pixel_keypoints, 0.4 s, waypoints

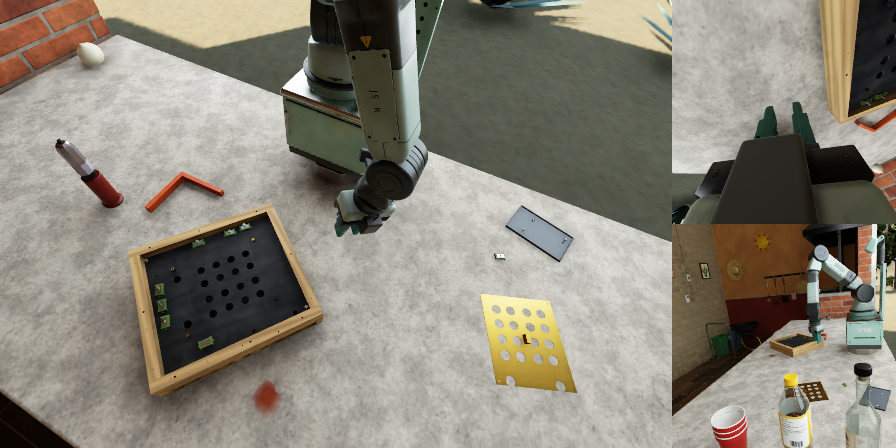R 24 8 630, -29 40 87, -93 12 -36, 25. Camera 644, 6 -54 -84

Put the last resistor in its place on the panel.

R609467527591514513569516518
